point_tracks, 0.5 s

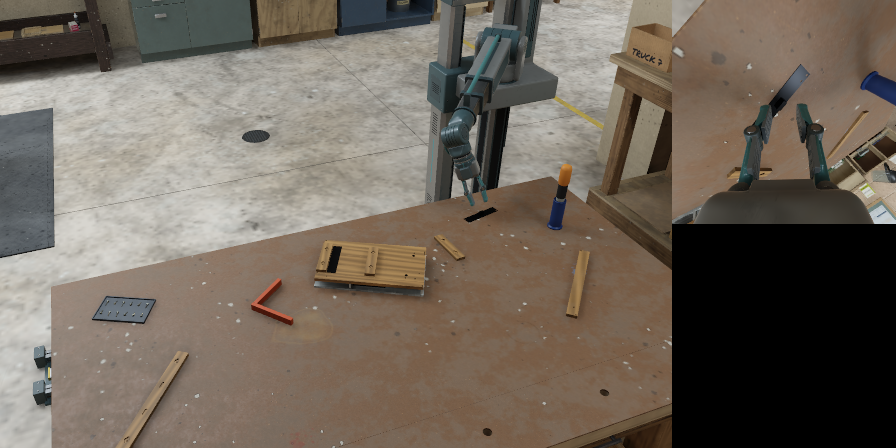R 470 -83 2158, 39 88 27, 88 -27 -39, 32. Base. Camera 1209, -2 -83 -56
0: (465.1, 165.0, 2.125)
1: (469.6, 200.1, 2.168)
2: (484.8, 195.7, 2.148)
base: (0.000, 0.000, 0.000)

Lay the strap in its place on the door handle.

0: (473.0, 164.8, 2.095)
1: (471.2, 199.6, 2.149)
2: (486.5, 195.3, 2.148)
